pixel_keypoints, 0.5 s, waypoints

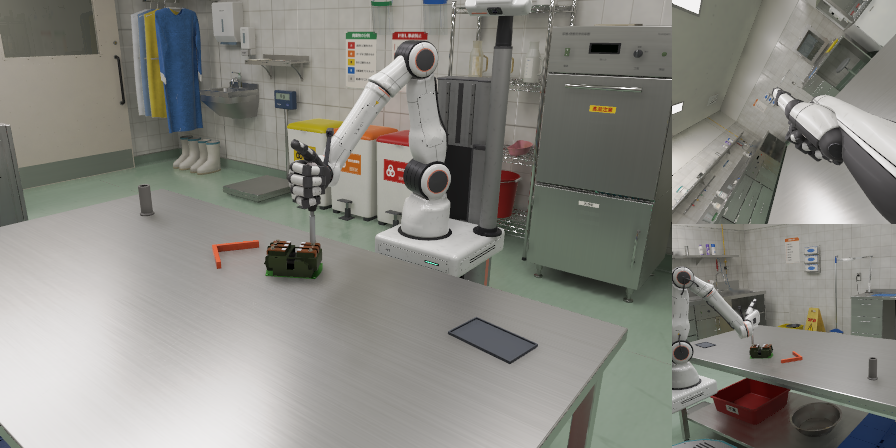R -8 -110 1321, 54 18 -82, -84 11 -53, 0, tips 94 135 113, 31 66 101, 7 65 99, -17 62 93, -41 64 92. Base. Camera 598, -1 -95 -33

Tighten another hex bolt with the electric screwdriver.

R470421500500430502491431499t498501500i500500497m500501497r500501498l500500499 B500500500
